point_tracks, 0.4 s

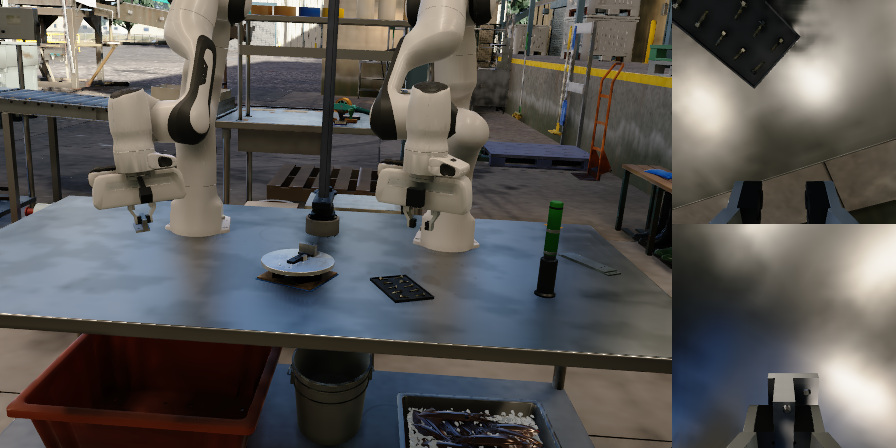R -436 -14 1497, 7 97 23, -91 15 -39, 10. L 177 -2 1383, -4 96 27, 88 16 -44, 25. Camera 1309, 4 -96 -27
0: (135.1, 164.4, 1.470)
1: (148.9, 216.0, 1.503)
2: (135.6, 218.0, 1.492)
10: (423.9, 165.4, 1.351)
11: (429.7, 223.7, 1.373)
12: (409.6, 220.3, 1.393)

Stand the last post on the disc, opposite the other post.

0: (171.0, 167.5, 1.437)
1: (183.3, 220.4, 1.468)
2: (174.7, 222.2, 1.456)
10: (424.1, 165.3, 1.351)
11: (429.8, 223.7, 1.373)
12: (409.7, 220.3, 1.393)
